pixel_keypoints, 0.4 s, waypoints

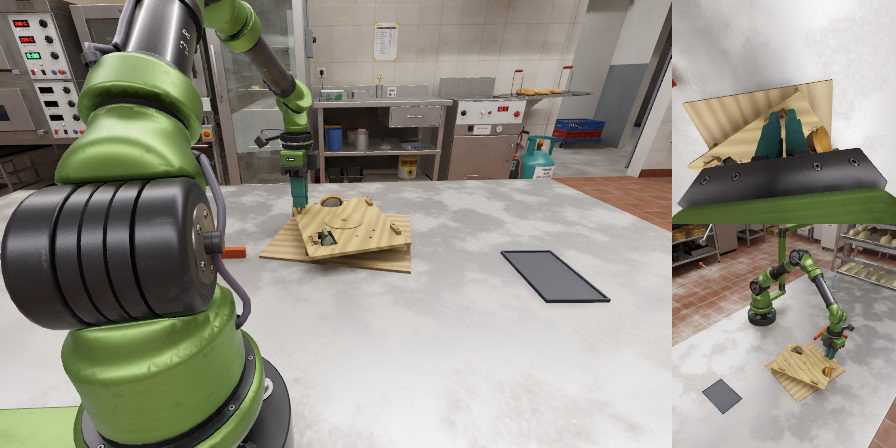R -82 -53 718, 1 90 43, 18 -42 89, 11. Camera 314, -1 -90 -43

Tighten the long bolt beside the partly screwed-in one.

R460386500464468500464461501
